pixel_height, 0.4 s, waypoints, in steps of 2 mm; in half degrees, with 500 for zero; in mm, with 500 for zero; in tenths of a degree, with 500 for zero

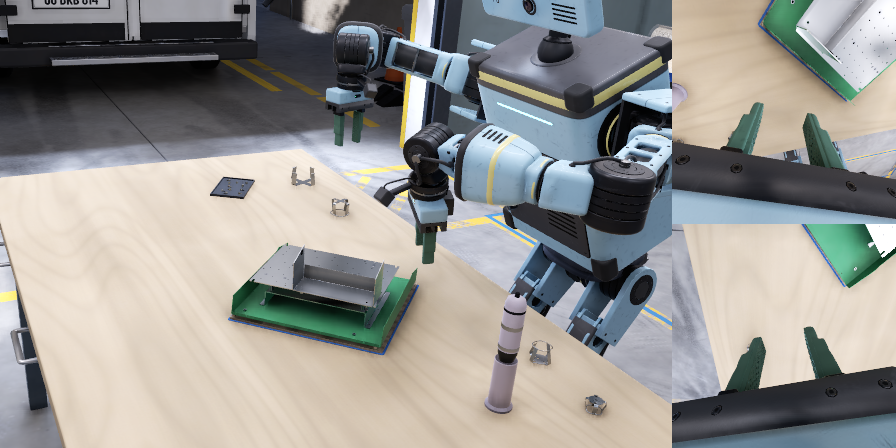R 59 515 1734, 1 100 -1, -73 0 -68, 45. L 198 578 1279, 8 98 20, -13 -19 97, 46. Base. Camera 1546, 2 39 92, 100 -6 0

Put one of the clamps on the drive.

R347138516 L497255498518453475500 B500500500
